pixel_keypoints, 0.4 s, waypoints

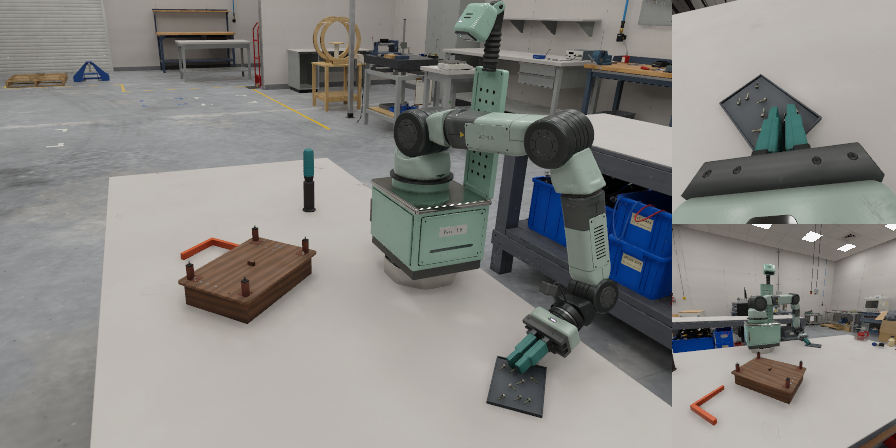R 357 272 1039, -77 59 -24, -50 -33 80, 11. Camera 659, 1 -93 -37

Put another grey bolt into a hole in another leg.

R719643498682705503674698494
